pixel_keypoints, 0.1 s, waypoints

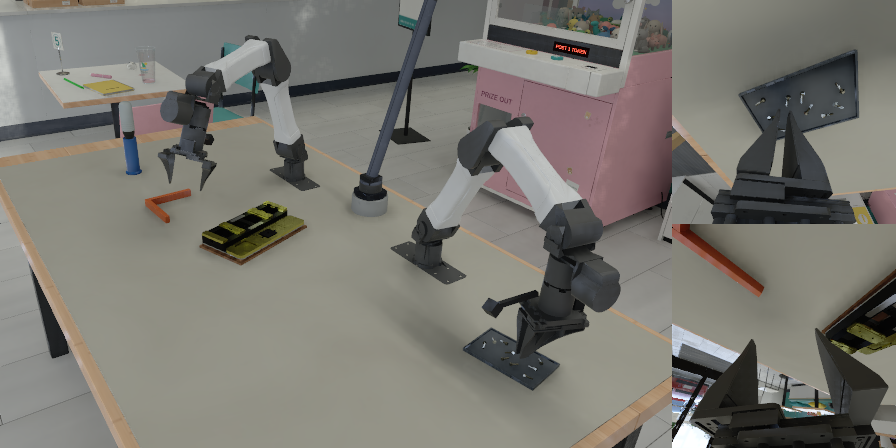R -376 -103 1512, -24 96 14, 97 23 9, 75. L 333 227 1081, -4 89 46, -20 -46 87, 11. Camera 723, 3 -89 -45

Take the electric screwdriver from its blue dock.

R348347545316399551343420527 L696604500678678502688696498
